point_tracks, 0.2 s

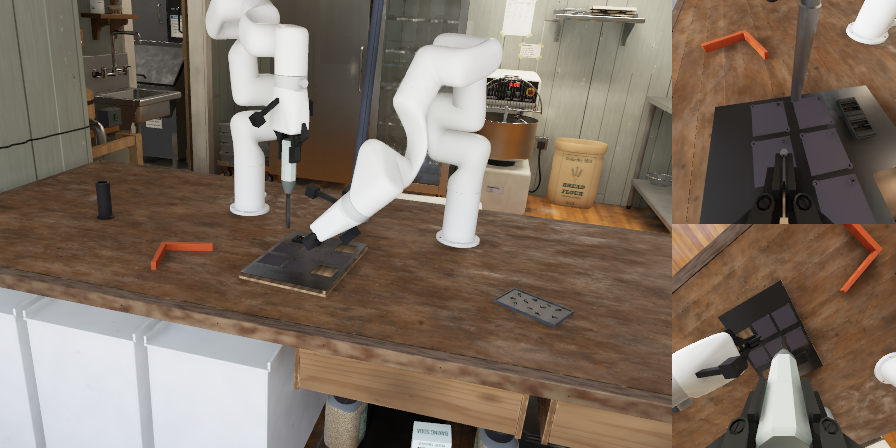R -111 -175 1354, -5 94 35, -66 -29 69, 34. L -56 39 1375, -65 50 58, 52 -28 81, 2. Camera 604, 5 -94 -35
0: (289.5, 99.1, 1.313)
1: (295.3, 152.2, 1.336)
2: (281.8, 147.6, 1.373)
10: (344.1, 214.3, 1.306)
11: (314.2, 237.8, 1.384)
12: (309.3, 240.5, 1.367)

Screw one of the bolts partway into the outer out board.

0: (289.5, 98.6, 1.312)
1: (291.0, 150.2, 1.347)
2: (285.9, 148.5, 1.361)
10: (336.1, 219.9, 1.323)
11: (305.0, 238.9, 1.404)
12: (300.3, 241.3, 1.388)
